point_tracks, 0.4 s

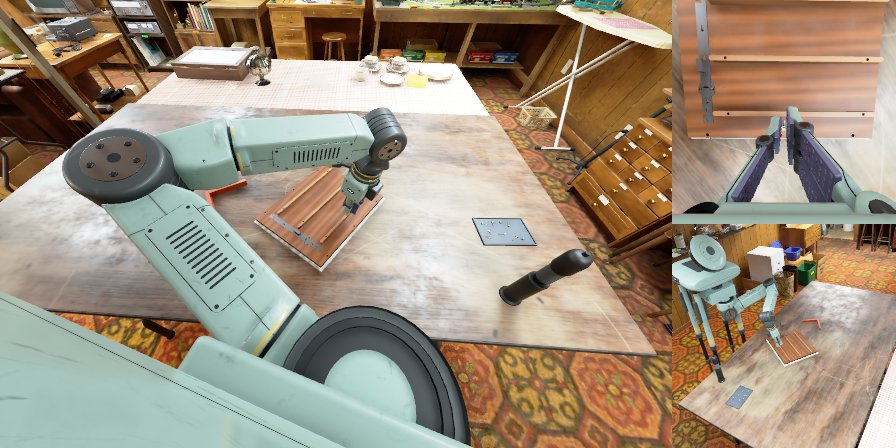R 35 -43 609, -19 46 87, 61 -64 47, 6. Base. Head 19 53. Camera 1299, 0 -60 -80
0: (360.6, 179.5, 0.505)
1: (345.1, 210.0, 0.603)
2: (350.6, 204.2, 0.615)
base: (0.000, 0.000, 0.000)
head: (0.326, 0.932)

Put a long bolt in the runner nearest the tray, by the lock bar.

0: (327.7, 184.9, 0.493)
1: (328.0, 221.7, 0.583)
2: (332.8, 216.9, 0.592)
